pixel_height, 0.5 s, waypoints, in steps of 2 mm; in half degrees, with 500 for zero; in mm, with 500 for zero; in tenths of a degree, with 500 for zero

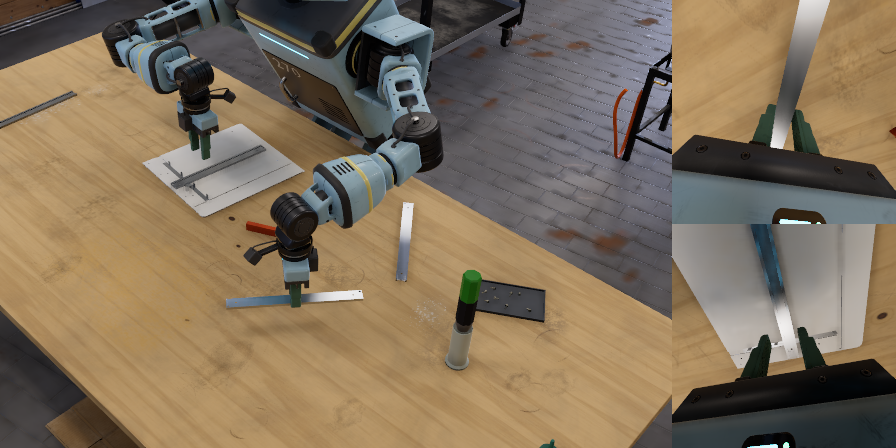R -300 1192 1712, 0 100 1, 64 1 -77, 38. L -47 1193 1208, 0 100 1, -12 -1 99, 24. Base. Camera 2036, 2 64 77, 100 -3 0

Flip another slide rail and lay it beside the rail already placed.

R199149422500500500500 L294294422500500500477 B467477500
